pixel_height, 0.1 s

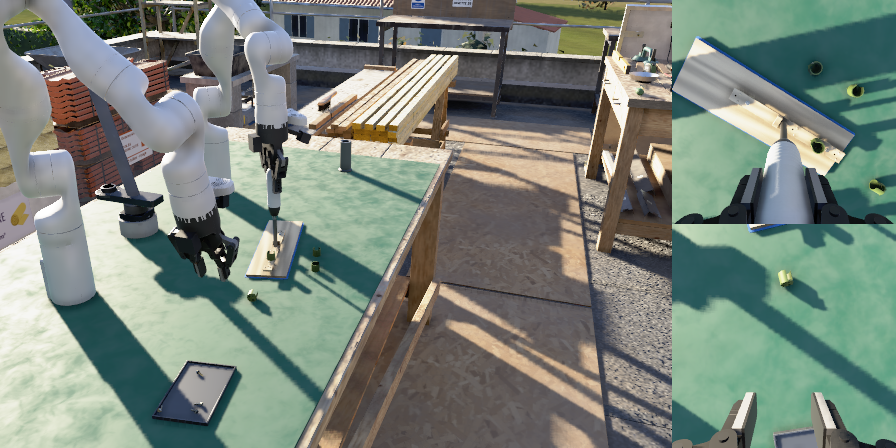R -227 541 969, 8 97 25, 95 0 -31, 41. L -144 504 1331, 0 100 0, 46 0 -89, 32. Camera 702, 0 42 91, 100 -1 0

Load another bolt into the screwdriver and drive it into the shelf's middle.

L273180199500500500468
